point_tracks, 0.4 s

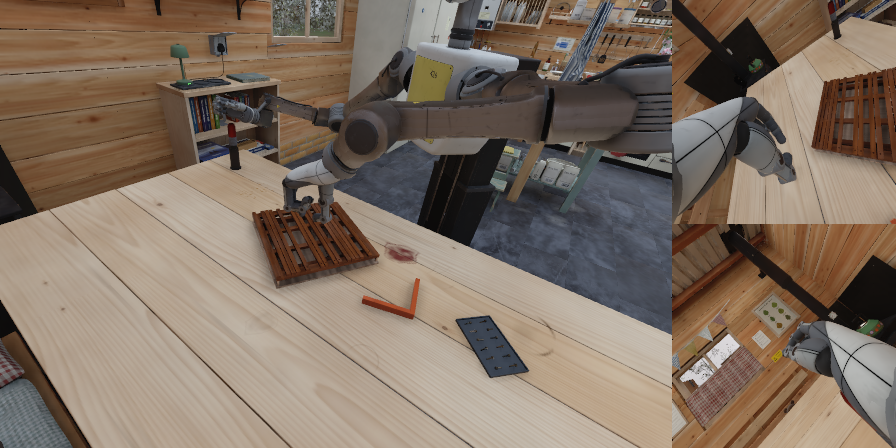R -395 -429 1150, 10 47 -88, -90 -33 -28, 0, tips 26 85 119, 25 96 115, 5 90 120, -14 85 115. L -55 -13 618, -8 82 57, 90 31 -31, 7, tips 17 -34 122, 18 -68 123, 7 -47 80, -11 -43 71. Base. Camera 605, 9 -82 -57
0: (236.3, 105.5, 1.255)
1: (233.0, 110.7, 1.153)
2: (227.7, 108.4, 1.147)
3: (0.026, 0.085, 0.119)
4: (0.025, 0.096, 0.115)
5: (0.005, 0.090, 0.120)
6: (-0.014, 0.085, 0.115)
10: (309.7, 161.6, 0.549)
11: (313.6, 218.7, 0.614)
12: (302.1, 214.7, 0.622)
13: (0.017, -0.034, 0.122)
14: (0.018, -0.068, 0.123)
15: (0.007, -0.047, 0.080)
16: (-0.011, -0.043, 0.071)
base: (0.000, 0.000, 0.000)

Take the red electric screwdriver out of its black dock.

0: (236.6, 115.2, 1.268)
1: (233.3, 121.2, 1.166)
2: (228.0, 119.0, 1.160)
3: (0.028, 0.093, 0.113)
4: (0.024, 0.087, 0.114)
6: (-0.014, 0.084, 0.114)
10: (309.8, 161.5, 0.549)
11: (313.6, 218.6, 0.614)
12: (302.2, 214.6, 0.622)
13: (0.017, -0.035, 0.122)
15: (0.007, -0.047, 0.079)
